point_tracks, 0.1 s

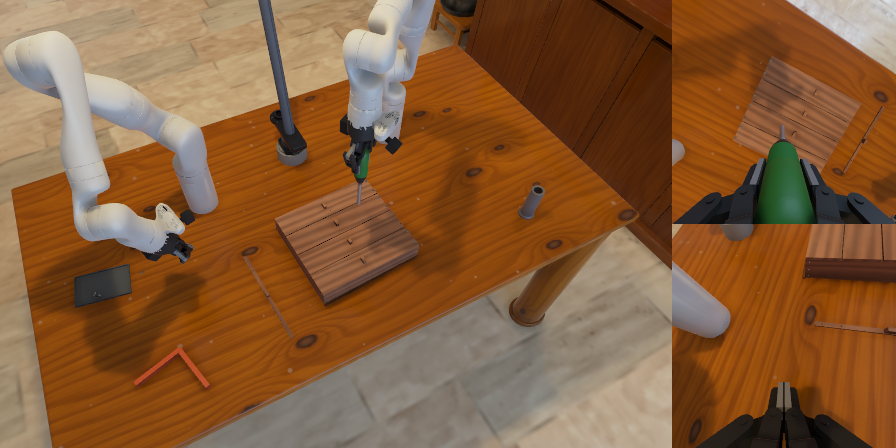R -393 61 1275, 24 21 95, 66 68 -32, 0. L 61 -154 1200, -2 59 81, -54 67 -50, 37. Camera 1966, 1 -58 -82
0: (157.9, 238.1, 1.161)
1: (182.5, 243.9, 1.278)
2: (186.8, 249.1, 1.272)
10: (362.6, 123.7, 1.103)
11: (353.5, 167.6, 1.186)
12: (365.5, 153.5, 1.214)

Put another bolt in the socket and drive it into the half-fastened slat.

0: (153.3, 237.5, 1.164)
1: (177.4, 241.8, 1.283)
2: (181.9, 252.8, 1.272)
10: (362.6, 123.3, 1.103)
11: (357.5, 162.7, 1.194)
12: (361.7, 157.7, 1.204)
